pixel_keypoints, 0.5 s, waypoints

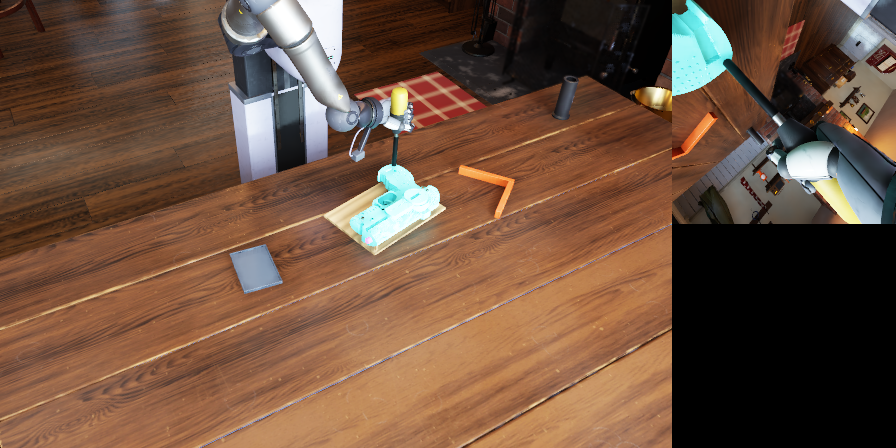R 184 -227 1330, 97 21 10, 3 -53 85, 0, tips 31 50 88, 16 28 67, 5 26 65, -7 22 61. Base. Camera 884, 1 -74 -67

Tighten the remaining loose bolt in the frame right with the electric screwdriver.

R530329501582350501581345501t497511494i500509474m501509476r499514477 B500500500
